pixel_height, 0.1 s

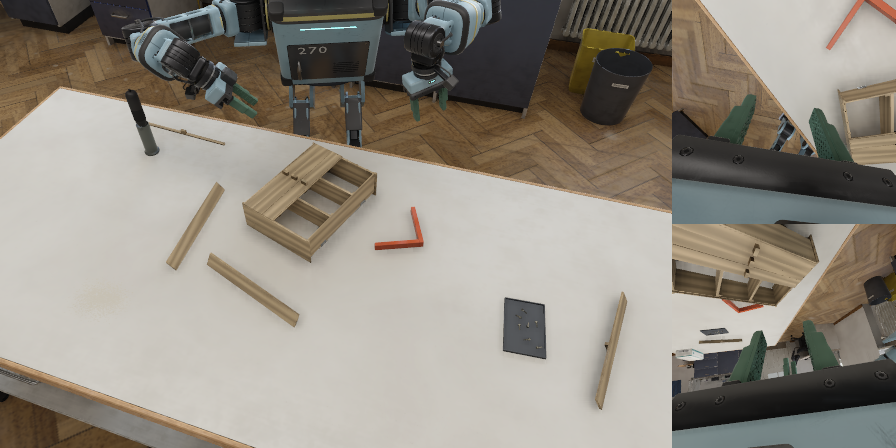R -232 805 1110, 70 71 5, -6 0 100, 44. L 223 810 1090, 18 98 7, -92 19 -35, 63. Base. Camera 1107, -1 75 66, 100 2 0

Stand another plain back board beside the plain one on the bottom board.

R251106302500500500500 L429109297 B499481442
